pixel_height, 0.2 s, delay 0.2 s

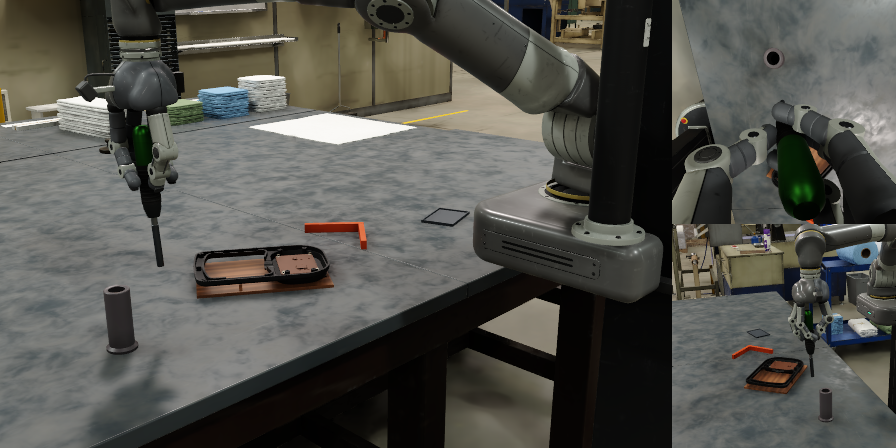R -289 284 1178, -1 100 0, -63 -1 78, 24, tips 0 -18 175, 30 -4 173, 0 29 179, -30 -9 172. Base. Camera 542, 0 30 95, 100 1 0

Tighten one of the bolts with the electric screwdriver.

R190176236502511501485t500516494i500499500m500472490r500501500
